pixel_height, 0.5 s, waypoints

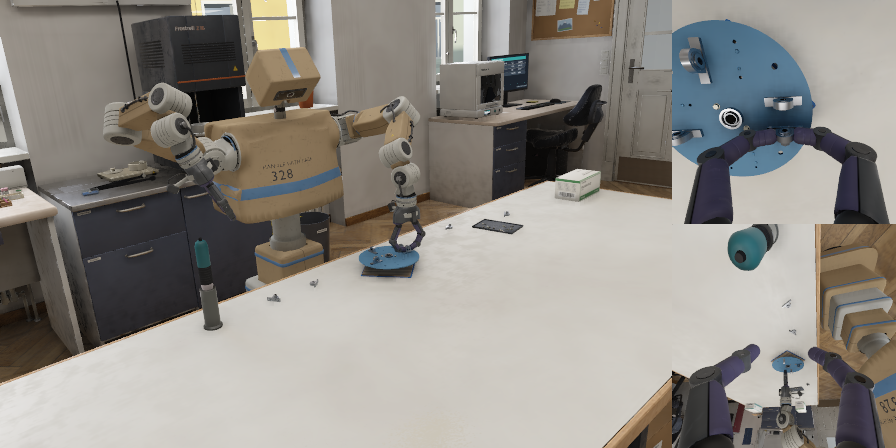R -294 367 1293, 39 90 20, -43 -1 90, 56, tips 0 -36 146, 0 36 146. L 177 601 1548, 0 100 1, 85 0 53, 14, tips 0 16 130, 0 -14 130. Base. Camera 643, -2 31 95, 100 7 0

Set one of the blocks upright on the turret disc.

R226210276500501500501t500500500i500500500 L407251039499499500486t500491496i500516489 B500500500
